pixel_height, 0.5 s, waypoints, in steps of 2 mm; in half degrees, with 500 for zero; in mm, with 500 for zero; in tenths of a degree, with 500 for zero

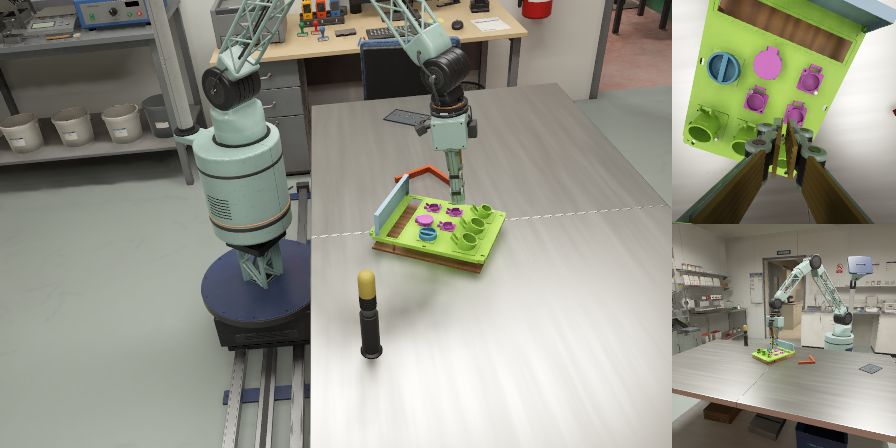R 245 838 1300, 11 99 -2, 24 -1 97, 6. Base. Camera 1708, -5 57 82, 100 9 0

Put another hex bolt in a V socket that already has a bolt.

R458195434497541509495 B500500500
